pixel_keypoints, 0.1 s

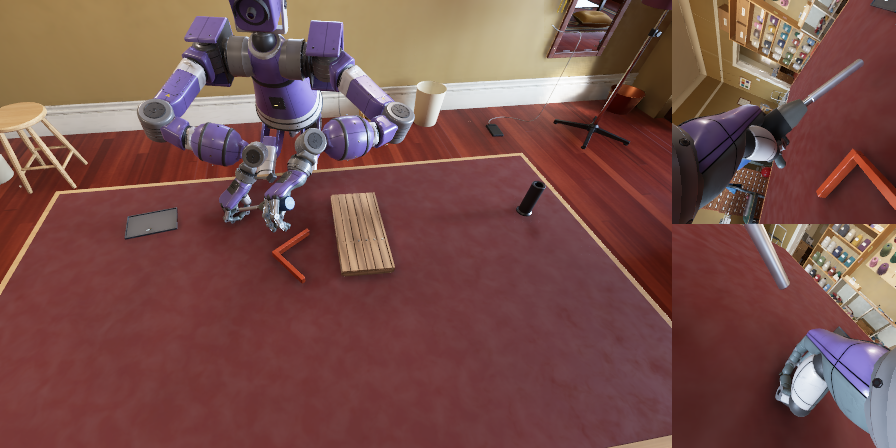R -308 -14 1096, -1 68 73, -75 48 -46, 0, tips 18 41 105, 19 55 105, 7 45 63, -11 43 56. L -134 3 879, 11 97 22, 76 -22 62, 0, tips 19 -68 114, 22 -74 125, 5 -42 121, -13 -61 121. Base. Camera 789, 2 -68 -73

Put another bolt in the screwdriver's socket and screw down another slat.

R397451503407490503402494504t500503498i500496499m500500500r500500500 L440431499450499499444501499t503480485i499510498m500506497 B500500500
